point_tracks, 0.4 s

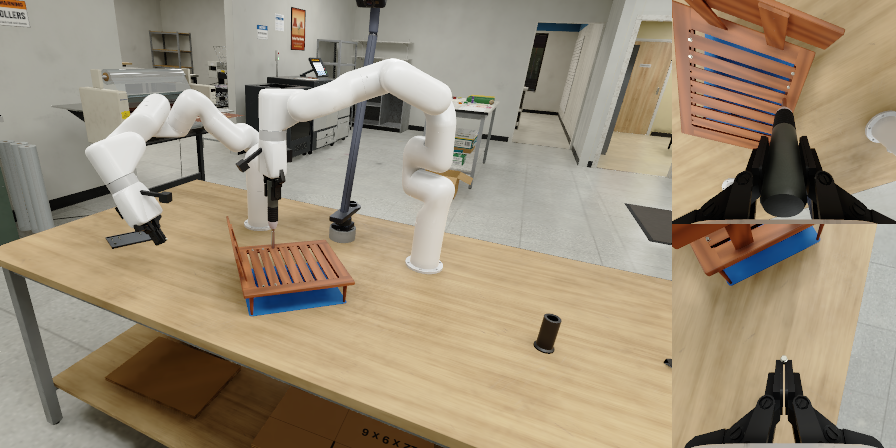R -497 32 1138, 44 86 26, -18 37 -91, 2. L -186 -100 1202, -6 92 38, -58 -34 74, 32. Camera 646, 5 -92 -38
0: (131.4, 196.9, 1.106)
1: (158.5, 233.1, 1.148)
2: (153.9, 236.2, 1.128)
10: (271.7, 148.4, 1.157)
11: (267.7, 186.6, 1.222)
12: (275.9, 191.5, 1.183)

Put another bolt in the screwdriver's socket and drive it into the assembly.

0: (132.4, 194.9, 1.102)
1: (159.5, 231.3, 1.143)
2: (155.4, 234.1, 1.125)
10: (271.8, 150.1, 1.160)
11: (270.2, 189.5, 1.213)
12: (273.4, 191.5, 1.198)
